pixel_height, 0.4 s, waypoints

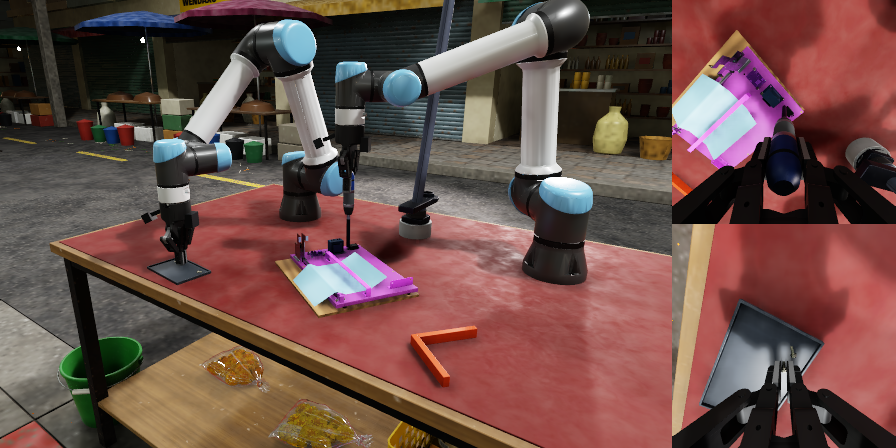R -406 452 1124, 0 100 0, 24 0 97, 6. L 34 270 1191, -1 100 -1, 30 1 95, 29. Camera 482, 0 31 95, 100 0 0

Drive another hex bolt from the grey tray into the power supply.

R179251040500501500494 L348184203500500500471
